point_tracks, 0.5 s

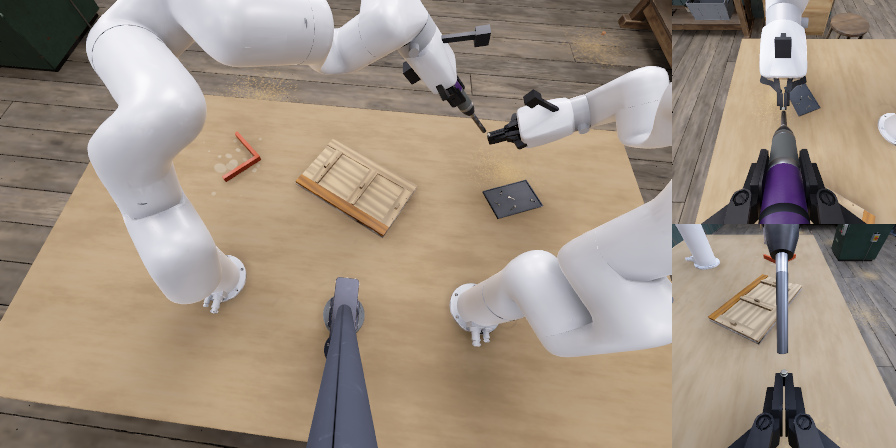R 420 -227 771, -81 15 56, 12 -90 41, 2. L 262 -296 661, 70 37 61, -11 90 -41, 29. Camera 785, 0 -41 -91
0: (554.5, 119.1, 0.703)
1: (498.0, 138.5, 0.766)
2: (497.1, 131.8, 0.775)
10: (425.0, 50.5, 0.587)
11: (453.6, 97.7, 0.650)
12: (452.5, 81.7, 0.671)

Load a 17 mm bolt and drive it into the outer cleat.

0: (554.6, 119.1, 0.703)
1: (498.0, 138.1, 0.767)
2: (497.2, 132.1, 0.775)
10: (429.4, 56.1, 0.597)
11: (456.9, 97.0, 0.666)
12: (456.5, 90.6, 0.674)
